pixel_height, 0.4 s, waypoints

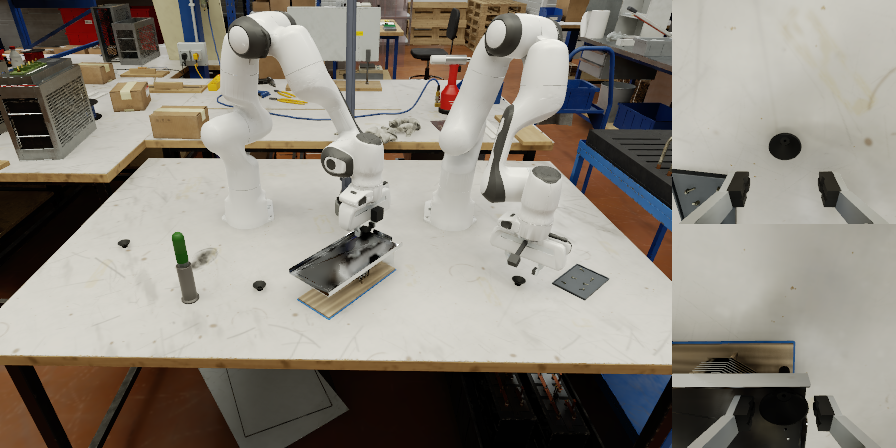R 89 696 1162, 0 100 0, 68 0 73, 49. L 524 739 1030, 0 100 0, -74 0 67, 58. Camera 805, 0 51 86, 100 0 0

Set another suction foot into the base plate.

L518277021500500500500
